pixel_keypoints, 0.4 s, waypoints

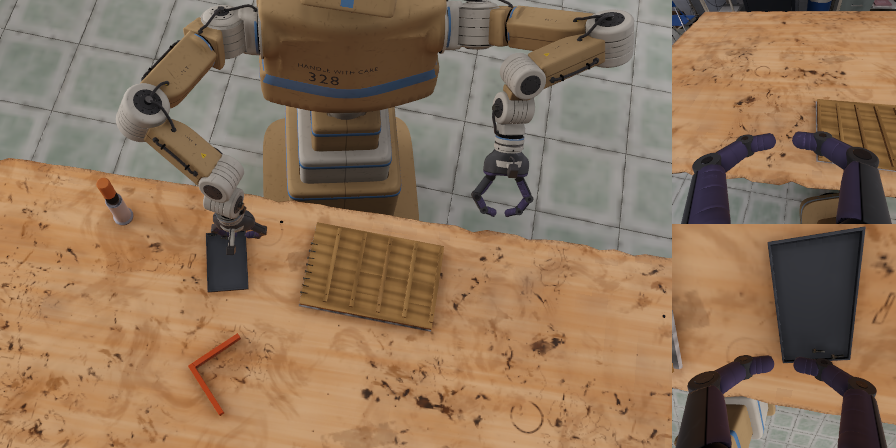R -223 28 1813, 4 34 94, -100 -4 6, 20, tips 0 -18 130, 0 18 131. L 350 -15 1636, -4 94 35, -100 -4 0, 17, tips 0 17 130, 0 -16 130. Base. Camera 1742, 2 -37 -93

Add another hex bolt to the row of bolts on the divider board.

R379487502395510504376520499t500501500i500499500 L668407500651487500671488500t500500500i500501500 B500500500
